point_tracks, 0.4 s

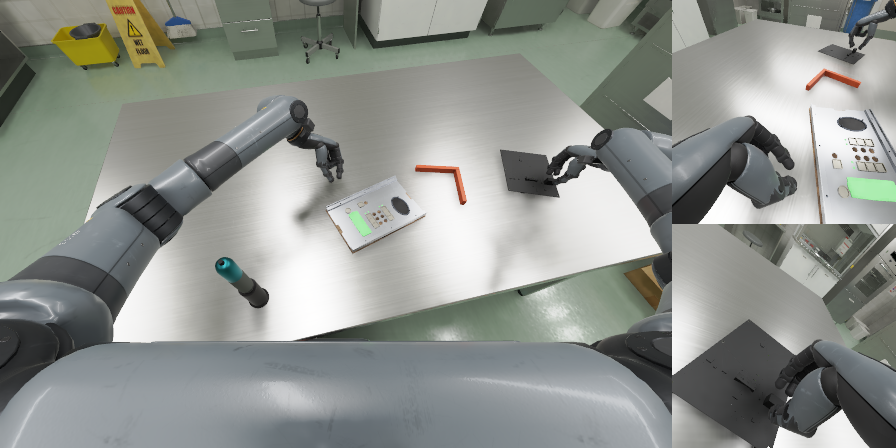R 644 -141 738, 0 50 87, 18 -85 49, 21, tips 17 28 124, 25 66 125, 6 66 125, -13 40 67. L -6 -137 714, 28 87 42, -63 49 -60, 1, tips 17 -34 123, 25 -59 125, 6 -44 75, -13 -40 67. Base. Head 0 60. Camera 612, 0 -50 -87
0: (591.4, 143.0, 0.634)
1: (556.9, 180.3, 0.727)
2: (553.4, 169.6, 0.748)
3: (0.017, 0.028, 0.124)
4: (0.025, 0.066, 0.125)
5: (0.006, 0.066, 0.125)
6: (-0.013, 0.040, 0.067)
10: (320.0, 131.4, 0.664)
11: (330.5, 175.9, 0.708)
12: (335.0, 173.2, 0.720)
13: (0.017, -0.034, 0.123)
14: (0.025, -0.059, 0.125)
15: (0.006, -0.044, 0.075)
16: (-0.013, -0.040, 0.067)
base: (0.000, 0.000, 0.000)
head: (-0.002, 1.046)

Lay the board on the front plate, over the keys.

0: (587.6, 146.1, 0.642)
1: (554.2, 182.5, 0.736)
2: (550.8, 171.9, 0.756)
3: (0.016, 0.027, 0.124)
6: (-0.013, 0.041, 0.067)
10: (320.0, 131.4, 0.664)
11: (330.4, 175.9, 0.708)
12: (335.1, 173.1, 0.720)
13: (0.017, -0.033, 0.123)
14: (0.025, -0.059, 0.124)
15: (0.006, -0.044, 0.074)
head: (-0.004, 1.046)
